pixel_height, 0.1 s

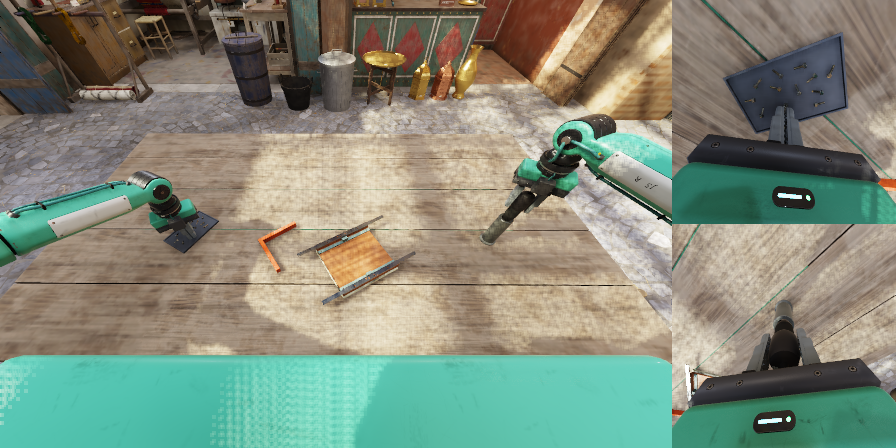R 499 473 431, 0 100 0, 86 0 -50, 38. L -472 621 437, 0 100 0, 85 0 53, 2. Base. Head 0 52. Camera 640, 0 79 61, 100 0 0

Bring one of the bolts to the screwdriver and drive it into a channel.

R526195201500500500490 L189229047502501498498 B500500500 E500500
